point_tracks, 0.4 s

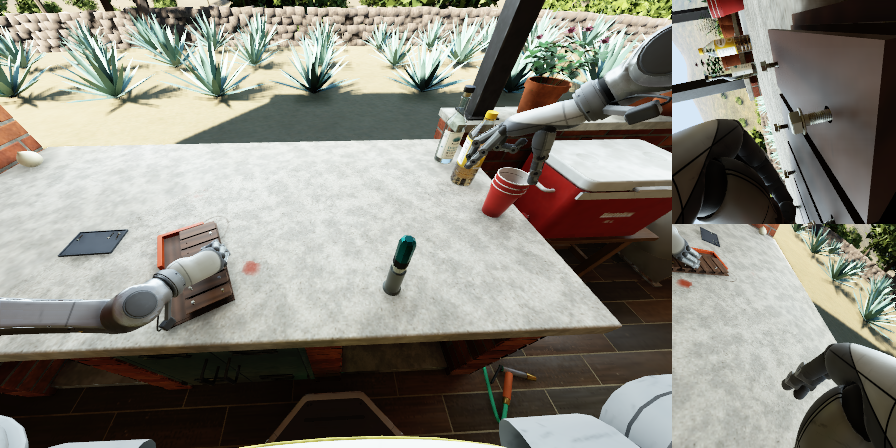R 357 -116 486, 0 70 72, -79 -44 42, 104, tips 9 -10 133, 26 112 135, 7 112 136, -11 43 71. L -348 78 637, -34 -30 89, -92 33 -24, 0, tips 19 -45 122, 19 -56 124, 7 -47 76, -11 -44 67. Base. Camera 550, 0 -69 -72
0: (534.9, 111.3, 0.400)
1: (532.8, 179.8, 0.459)
2: (469.6, 160.6, 0.512)
3: (0.009, -0.010, 0.133)
4: (0.026, 0.112, 0.135)
5: (0.007, 0.112, 0.136)
6: (-0.011, 0.043, 0.071)
10: (205.1, 271.1, 0.530)
11: (209.1, 251.7, 0.635)
12: (216.4, 249.2, 0.640)
13: (0.019, -0.045, 0.122)
14: (0.019, -0.056, 0.124)
15: (0.007, -0.047, 0.076)
16: (-0.011, -0.044, 0.067)
base: (0.000, 0.000, 0.000)

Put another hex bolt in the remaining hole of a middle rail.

0: (535.0, 111.3, 0.399)
1: (532.8, 179.7, 0.459)
2: (469.8, 160.6, 0.512)
3: (0.009, -0.010, 0.134)
6: (-0.011, 0.043, 0.070)
10: (205.5, 271.7, 0.531)
11: (209.4, 252.3, 0.636)
12: (216.7, 249.8, 0.641)
13: (0.019, -0.046, 0.122)
14: (0.019, -0.055, 0.123)
15: (0.007, -0.047, 0.077)
16: (-0.011, -0.044, 0.068)
